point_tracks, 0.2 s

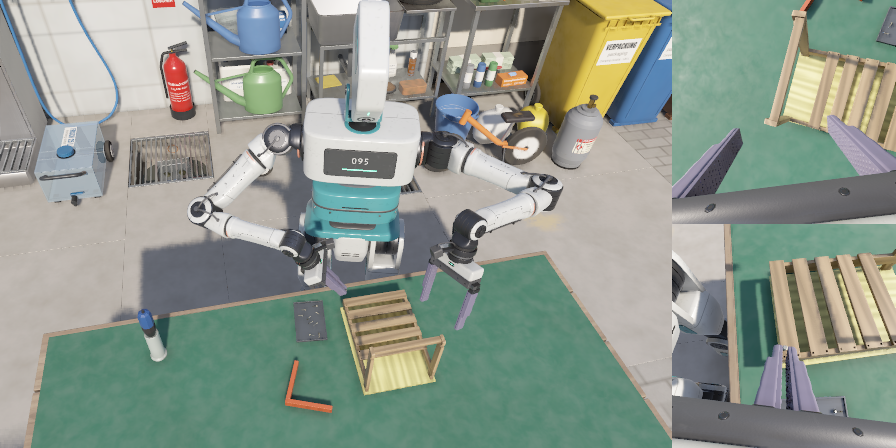R 17 204 1618, 54 58 62, -4 75 -66, 6. L 277 226 1366, -17 87 47, -59 -47 66, 116. Base. Camera 1395, 4 -70 -71
0: (319.1, 268.3, 1.544)
1: (340.7, 285.0, 1.626)
2: (340.4, 292.0, 1.609)
10: (453.3, 271.4, 1.310)
11: (422.5, 294.5, 1.411)
12: (459.8, 324.6, 1.321)
base: (0.000, 0.000, 0.000)

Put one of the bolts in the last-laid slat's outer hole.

0: (320.2, 270.1, 1.554)
1: (341.3, 287.7, 1.635)
2: (341.6, 292.9, 1.621)
10: (453.3, 271.4, 1.310)
11: (422.5, 294.4, 1.411)
12: (459.8, 324.6, 1.321)
